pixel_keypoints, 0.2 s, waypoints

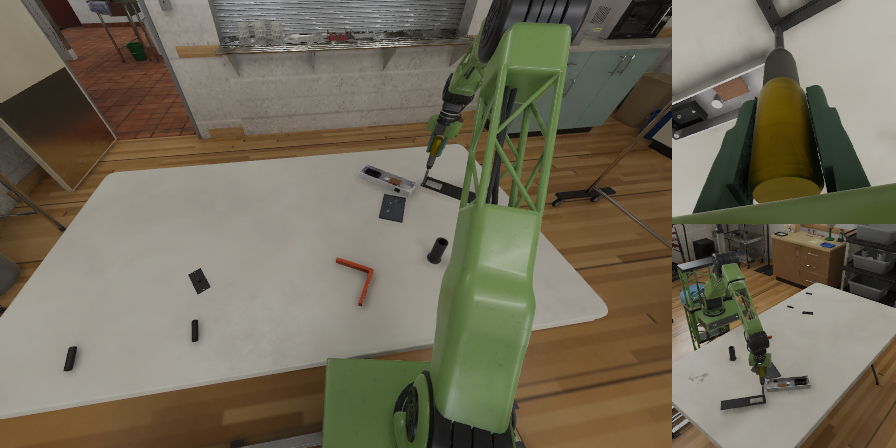R 394 -284 1028, -11 74 67, 72 52 -45, 34. Base. Head 2 48. Camera 747, 0 -67 -74

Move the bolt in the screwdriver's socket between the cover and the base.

R606351504592393495597396511 B500500500
